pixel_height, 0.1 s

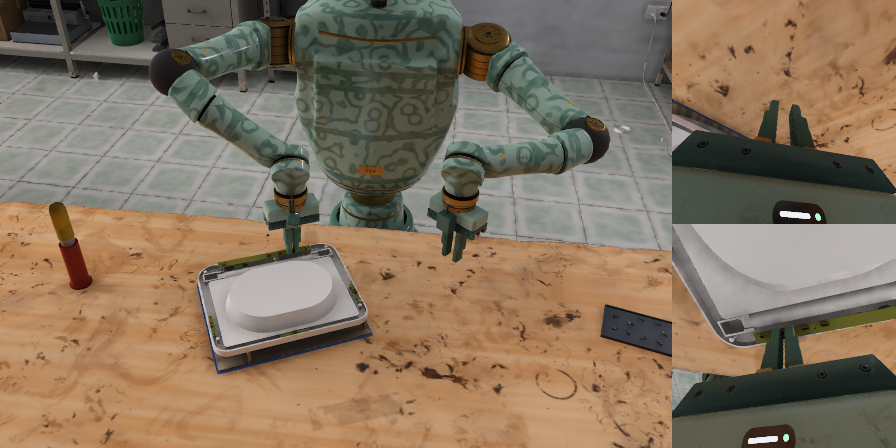R -95 871 1072, -2 100 -1, -94 -2 -33, 5. L 237 814 986, 0 100 0, 68 0 -73, 17. Base. Camera 937, 0 60 80, 100 0 0

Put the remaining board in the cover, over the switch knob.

R291246064500500500495 L451251122500500500500 B500500500
